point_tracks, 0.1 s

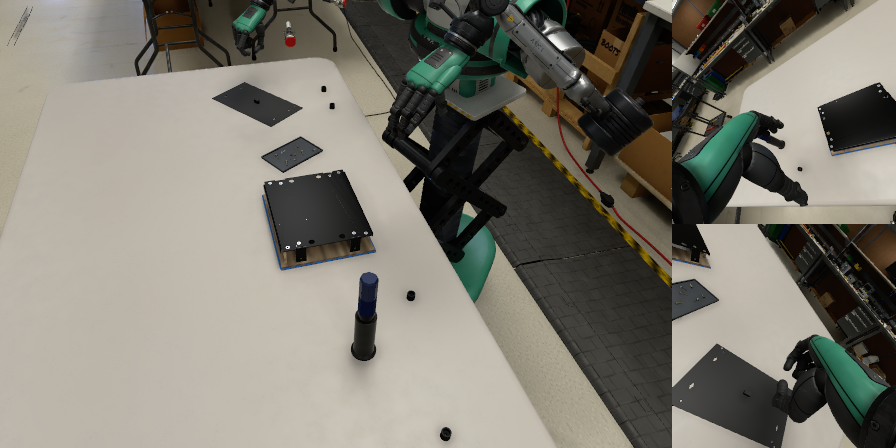R -255 -512 1506, -5 76 64, -63 48 -62, 6, tips 18 32 106, 18 63 108, 6 43 74, -9 40 66, -21 39 60. L 151 -193 910, -1 73 68, 85 -35 39, 96, tips 15 12 123, 21 -106 124, 4 -106 125, -13 -107 122, -28 -104 102. Base. Camera 819, 1 -73 -68
0: (248.5, 13.4, 1.428)
1: (254.0, 53.2, 1.514)
2: (247.7, 55.5, 1.497)
3: (0.018, 0.032, 0.106)
4: (0.018, 0.063, 0.108)
5: (0.006, 0.043, 0.074)
6: (-0.009, 0.040, 0.066)
7: (-0.021, 0.039, 0.060)
10: (426.0, 54.6, 0.828)
11: (441.5, 109.2, 0.932)
12: (391.8, 126.4, 0.887)
13: (0.015, 0.012, 0.123)
14: (0.021, -0.106, 0.124)
15: (0.004, -0.106, 0.125)
16: (-0.013, -0.107, 0.122)
17: (-0.028, -0.104, 0.102)
base: (0.000, 0.000, 0.000)

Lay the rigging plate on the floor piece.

0: (249.7, 25.0, 1.451)
1: (255.1, 63.6, 1.537)
2: (248.8, 66.0, 1.520)
3: (0.017, 0.031, 0.106)
6: (-0.010, 0.040, 0.066)
7: (-0.021, 0.039, 0.059)
10: (426.0, 54.6, 0.828)
11: (441.5, 109.3, 0.932)
12: (391.8, 126.4, 0.887)
